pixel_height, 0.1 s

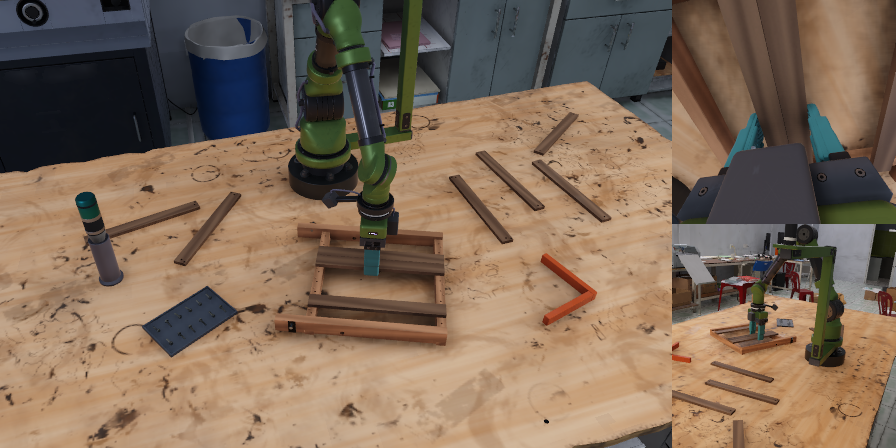R 74 825 890, 0 100 0, -11 0 -99, 54. Camera 857, 0 64 77, 100 0 0

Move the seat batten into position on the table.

R371258033500500500512
